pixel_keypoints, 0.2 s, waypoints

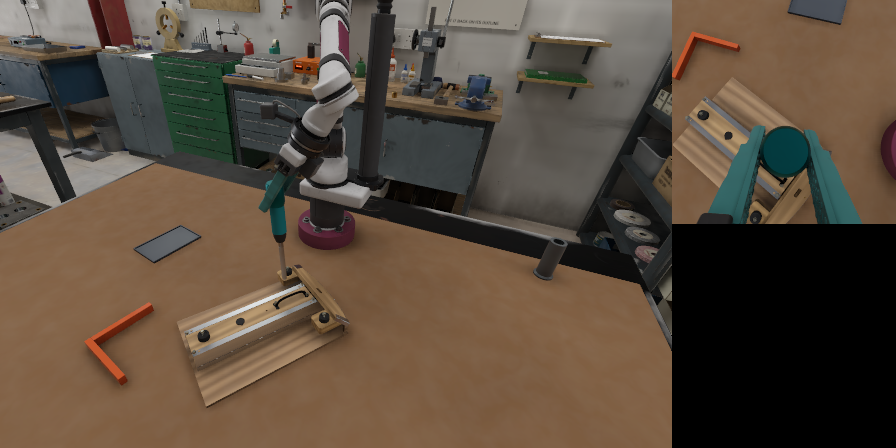R -125 -45 663, -51 64 57, 38 -43 82, 34. Camera 599, 4 -83 -55

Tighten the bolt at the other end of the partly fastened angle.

R466382567435461556447452544
